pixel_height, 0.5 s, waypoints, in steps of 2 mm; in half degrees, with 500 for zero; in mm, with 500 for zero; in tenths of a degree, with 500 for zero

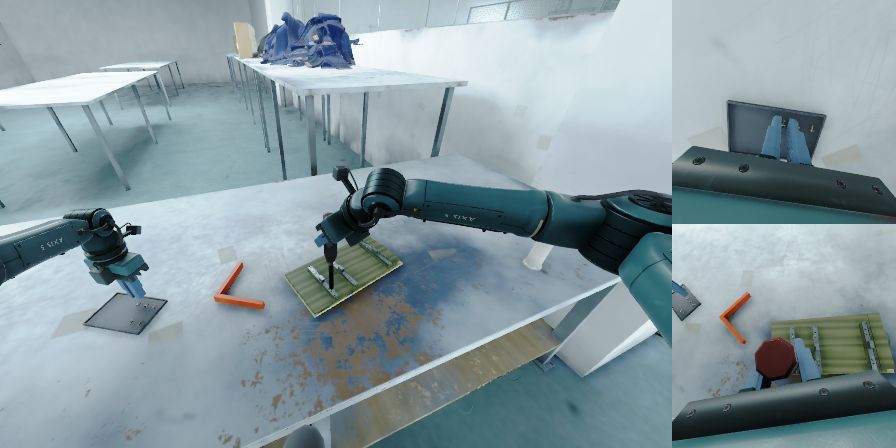R -21 345 441, -45 77 46, 71 0 71, 30. L -497 502 420, 0 100 0, 97 0 -23, 9. Base. Camera 1299, 0 57 82, 100 0 0

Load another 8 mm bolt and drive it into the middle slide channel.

R326236477500500500471 L136294395500500500501 B500500500
